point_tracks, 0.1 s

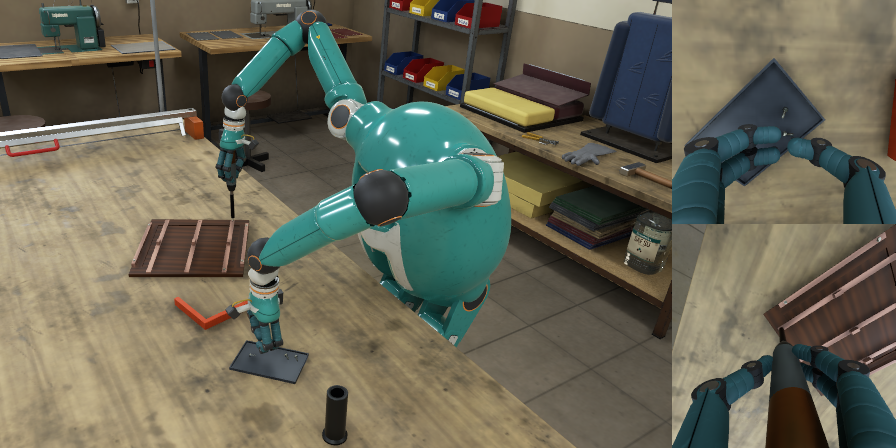R -306 -142 1793, -11 89 45, -43 36 -83, 19, tips 0 -18 144, 12 17 146, -12 19 146. L -161 260 1330, -10 84 53, -50 -50 70, 6, tips 0 12 129, 12 -11 130, -12 -11 131. Base. Camera 890, 5 -88 -47
0: (232.4, 135.9, 1.739)
1: (234.8, 172.8, 1.809)
2: (227.2, 176.8, 1.777)
3: (0.000, -0.018, 0.144)
4: (0.012, 0.017, 0.146)
5: (-0.012, 0.019, 0.146)
10: (262.8, 299.4, 1.266)
11: (258.6, 338.2, 1.339)
12: (263.5, 345.9, 1.321)
13: (0.000, 0.012, 0.129)
14: (0.012, -0.011, 0.130)
15: (-0.012, -0.011, 0.131)
base: (0.000, 0.000, 0.000)

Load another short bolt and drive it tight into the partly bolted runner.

0: (231.7, 135.9, 1.736)
1: (232.7, 173.5, 1.800)
2: (227.9, 176.0, 1.780)
3: (0.000, 0.009, 0.129)
4: (0.012, -0.005, 0.136)
5: (-0.012, -0.004, 0.135)
10: (262.9, 299.4, 1.266)
11: (258.6, 338.2, 1.339)
12: (263.6, 345.8, 1.321)
15: (-0.012, -0.011, 0.130)
